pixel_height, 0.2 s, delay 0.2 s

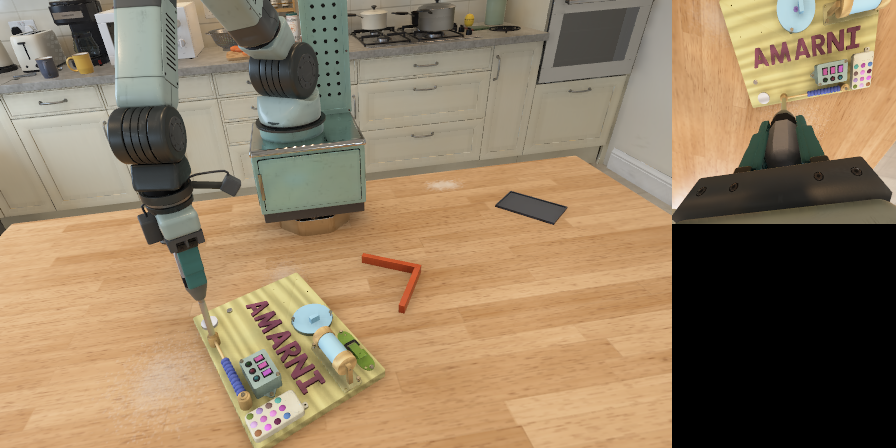R -252 396 501, -1 100 0, 54 0 -84, 34. Camera 575, -4 54 84, 100 7 0

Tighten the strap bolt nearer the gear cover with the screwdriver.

R191272176499500500467
